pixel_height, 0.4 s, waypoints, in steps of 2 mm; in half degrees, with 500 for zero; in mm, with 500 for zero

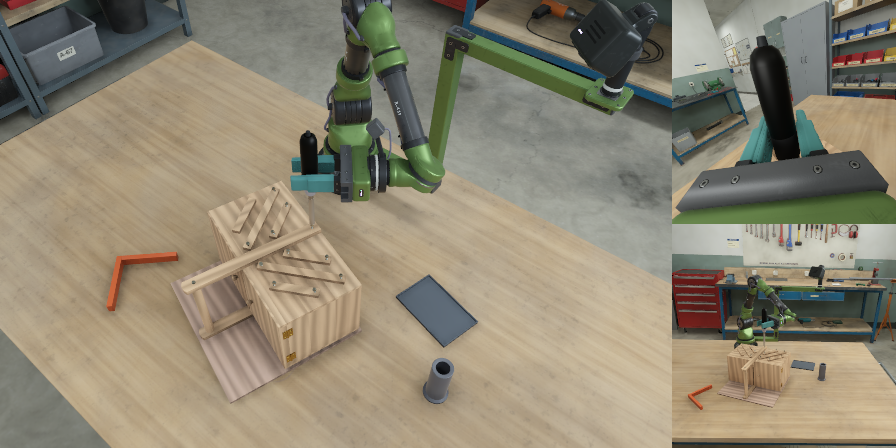R -67 662 685, -100 0 -1, -1 0 100, 34. Camera 1745, 0 76 65, 100 0 0

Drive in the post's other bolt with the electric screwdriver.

R297175539500500500466
